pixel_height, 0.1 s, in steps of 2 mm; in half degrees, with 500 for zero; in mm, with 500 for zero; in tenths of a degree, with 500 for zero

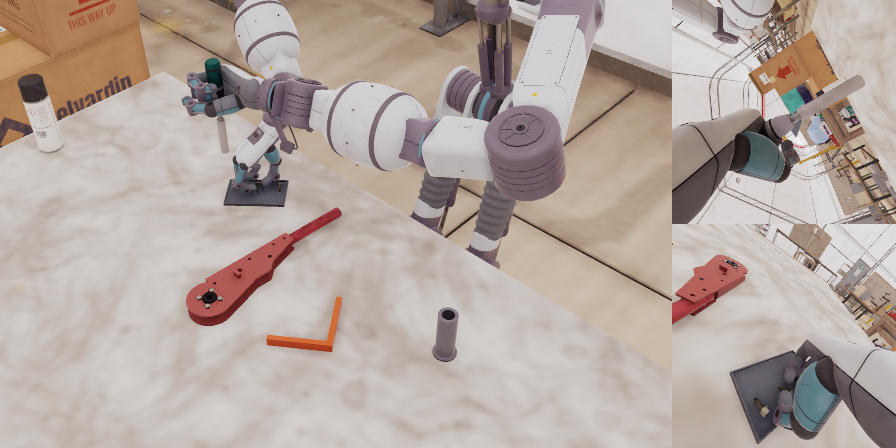R -222 1204 1502, 0 100 0, -86 0 -52, 5, tips 24 40 133, 26 77 135, 8 54 93. L -325 807 1289, -96 0 -28, 28 9 -96, 0, tips 47 -76 128, 30 -50 81, 8 -50 80. Base. Camera 1970, -2 66 75, 100 3 0

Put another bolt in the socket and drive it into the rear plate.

R258187383500500500499t500499500i500500500m500500500 L178096581500500499500t499497498i501491492m499496497 B500500500
